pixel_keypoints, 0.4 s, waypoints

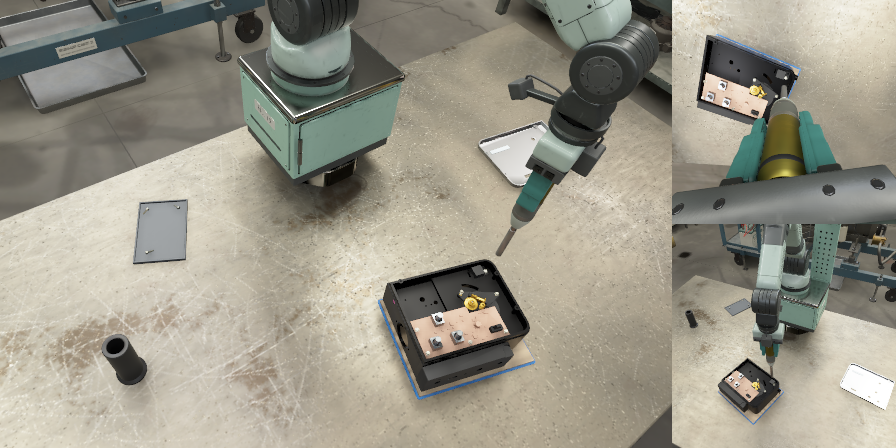R 292 -46 736, -8 60 80, 64 -58 50, 33. Camera 829, 8 -60 -80

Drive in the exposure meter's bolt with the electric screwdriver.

R710359497670463501683439494
